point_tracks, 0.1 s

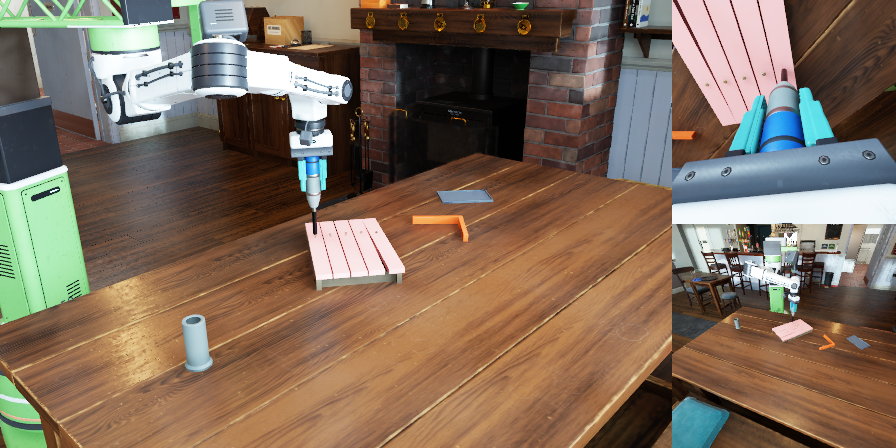R -54 -93 1491, 3 93 36, -99 7 -9, 35. Base. Camera 625, -3 -93 -36
0: (309.6, 132.9, 1.447)
1: (323.6, 182.5, 1.493)
2: (300.2, 184.0, 1.488)
base: (0.000, 0.000, 0.000)

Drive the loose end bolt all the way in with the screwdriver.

0: (309.5, 136.0, 1.450)
1: (316.1, 185.9, 1.495)
2: (307.6, 186.5, 1.493)
